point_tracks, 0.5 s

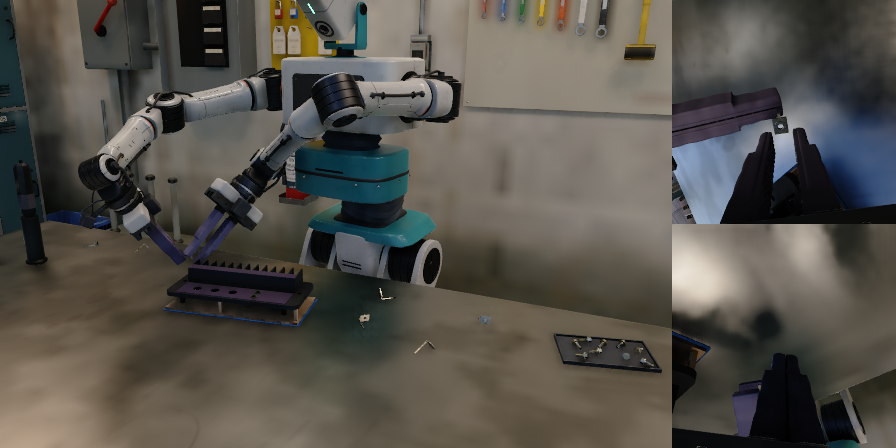R -352 73 1292, 44 68 59, -37 -46 81, 0. L -310 68 1273, -59 79 -18, 58 57 58, 19. Base. Camera 495, 0 -96 -29
0: (143.2, 219.0, 1.222)
1: (178.0, 258.1, 1.284)
2: (176.7, 253.6, 1.300)
10: (227.7, 211.1, 1.295)
11: (200.3, 258.8, 1.285)
12: (187.3, 249.2, 1.262)
base: (0.000, 0.000, 0.000)

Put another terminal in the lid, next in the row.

10: (227.0, 211.7, 1.295)
11: (199.5, 259.3, 1.284)
12: (186.5, 249.7, 1.261)
